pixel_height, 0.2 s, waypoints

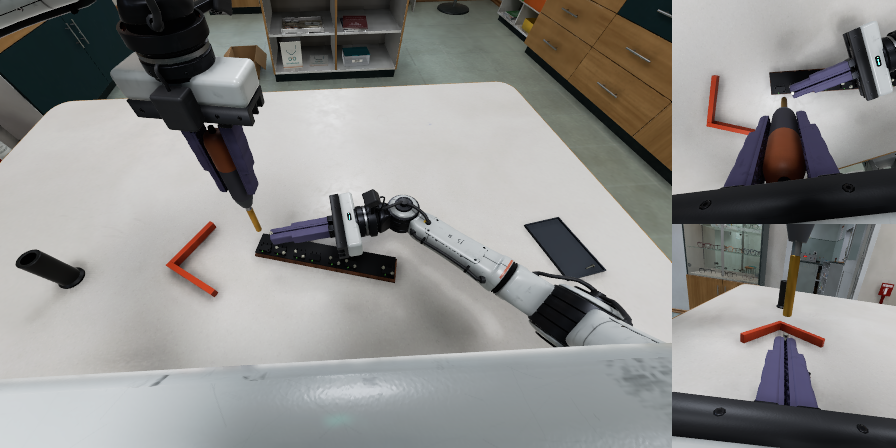R -120 447 270, -98 12 -13, -13 1 99, 2. L -149 283 265, 0 100 0, 99 0 -13, 32. Base. Camera 522, 0 83 56, 100 0 0

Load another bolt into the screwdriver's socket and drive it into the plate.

R269235079501499502498 L236181239500500500490 B500500500
